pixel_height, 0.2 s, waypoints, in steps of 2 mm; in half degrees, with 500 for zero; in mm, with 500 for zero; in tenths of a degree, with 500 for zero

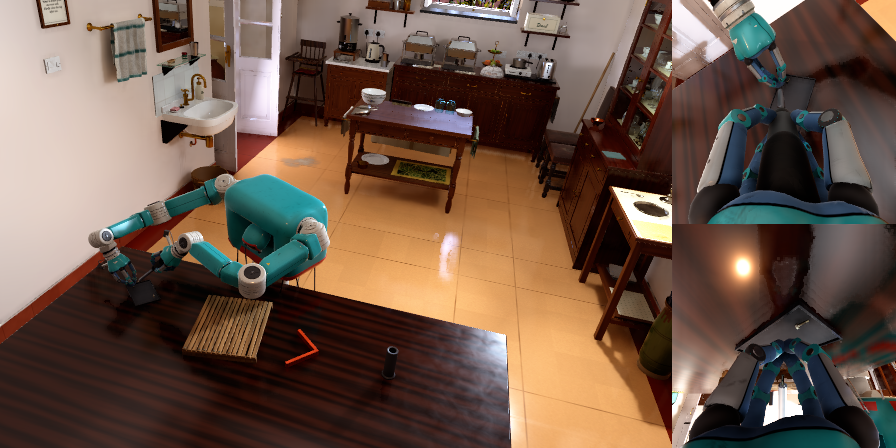R -716 1268 1657, 49 86 -12, 76 -36 54, 0, tips 0 -7 125, 7 0 125, 0 6 124, -6 0 124. L -586 1152 1622, -66 71 23, 8 -24 97, 22, tips 0 19 122, 20 0 122, 0 -17 122, -15 0 122. Base. Camera 2069, 4 49 87, 100 -8 0

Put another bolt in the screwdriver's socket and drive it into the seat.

R131282400501502501500t500507496i492500496m500494497r507500496 L158265459502499499485t501478487i467498478m504531478r528498481 B500500500
